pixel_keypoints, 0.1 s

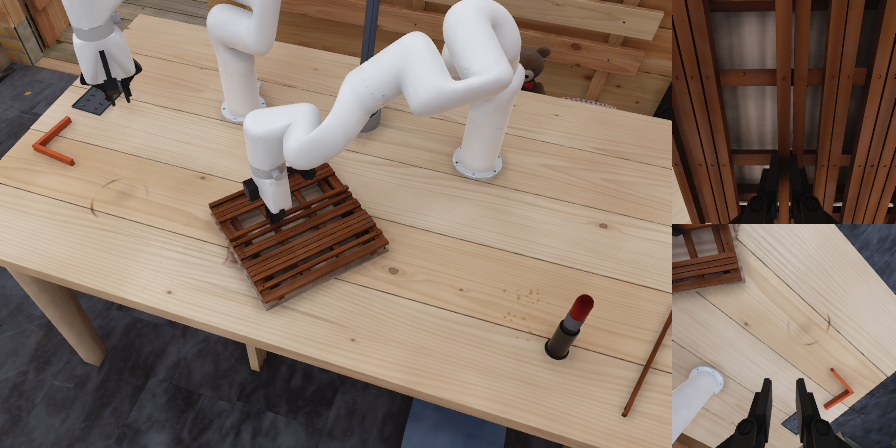R -466 -282 1279, 0 62 78, -93 29 -22, 24. L -141 -28 1362, 0 61 79, 50 68 -53, 10. Camera 1122, -1 -62 -78

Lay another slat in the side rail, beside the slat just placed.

R265230500 L434429501440486504436478500
